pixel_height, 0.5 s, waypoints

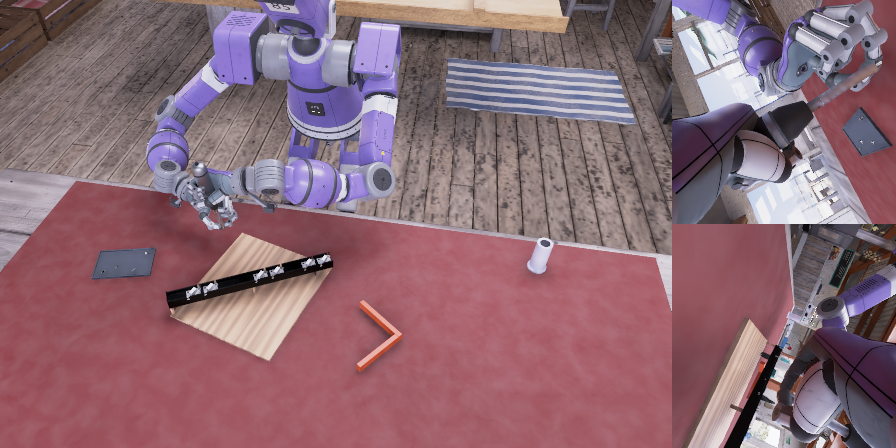R -296 1001 1008, 34 26 -90, 94 0 35, 0, tips 18 39 107, 19 50 107, 7 44 64, -10 42 57. L -363 878 967, -82 28 -50, 50 -8 -86, 0, tips 36 -65 102, 20 -36 70, 5 -35 69, -9 -32 65. Base. Camera 1082, 0 70 72, 100 1 0

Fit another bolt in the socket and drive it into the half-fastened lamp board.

R223228080t500504497i500499499m500500501r500499501 L184203204500500500500t497494497i501493485m501491489r499489488
